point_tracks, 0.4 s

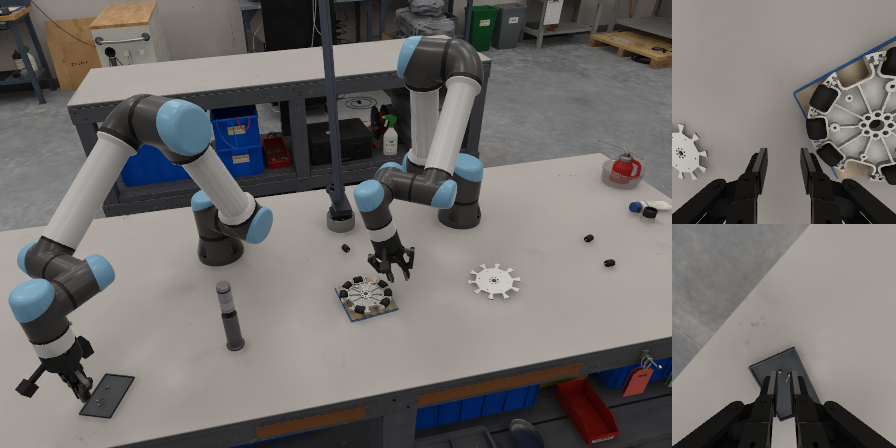R -568 371 1065, 4 83 56, -83 -28 48, 13. L 175 140 1352, 34 78 53, -93 17 34, 36. Camera 958, -4 -83 -56
0: (60.4, 353.0, 0.998)
1: (84.1, 393.1, 1.057)
2: (75.5, 386.3, 1.073)
10: (384.9, 240.3, 1.289)
11: (387.3, 274.1, 1.361)
12: (406.6, 271.3, 1.343)

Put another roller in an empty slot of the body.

0: (60.4, 353.0, 0.998)
1: (84.1, 393.0, 1.057)
2: (75.5, 386.3, 1.073)
10: (423.3, 234.5, 1.292)
11: (422.1, 267.9, 1.367)
12: (441.9, 267.1, 1.344)
